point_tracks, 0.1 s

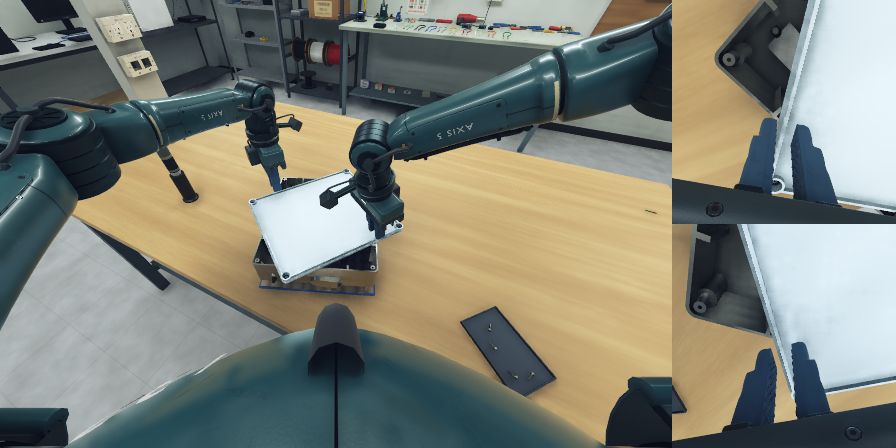R 87 11 520, 16 60 79, -47 -65 59, 14. L -157 -104 627, 1 67 74, 47 65 -60, 14. Base. Head 0 48. Camera 529, 0 -67 -74
0: (373.5, 188.6, 0.426)
1: (380.1, 233.7, 0.510)
2: (370.9, 223.0, 0.530)
10: (264.1, 140.0, 0.538)
11: (276.6, 186.7, 0.617)
12: (272.3, 179.4, 0.637)
base: (0.000, 0.000, 0.000)
head: (0.000, 0.835)

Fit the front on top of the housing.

0: (373.4, 189.5, 0.427)
1: (380.0, 234.3, 0.511)
2: (370.8, 223.6, 0.532)
10: (264.3, 140.9, 0.540)
11: (276.8, 187.3, 0.618)
12: (272.5, 180.0, 0.638)
